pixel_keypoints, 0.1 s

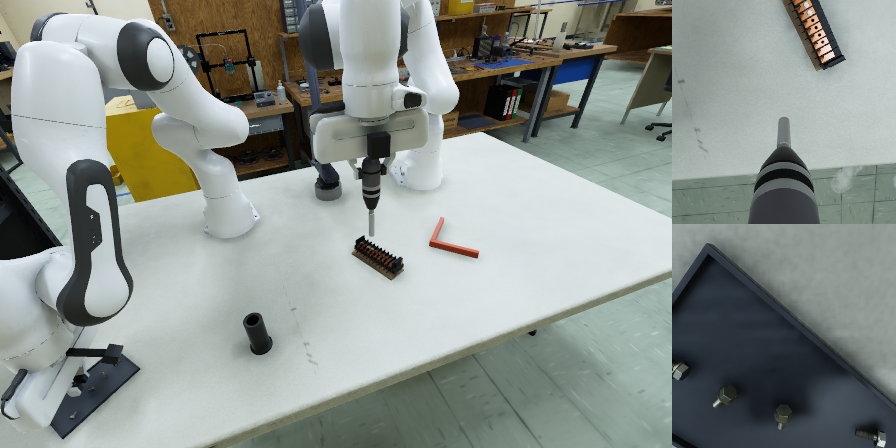R -497 306 599, 5 81 58, 18 57 -80, 10. L 65 -100 577, 7 81 58, 97 -19 14, 35. Camera 1360, -7 -81 -59

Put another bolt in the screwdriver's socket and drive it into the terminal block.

R207683508250723511239751504 L533318499539417495529419503
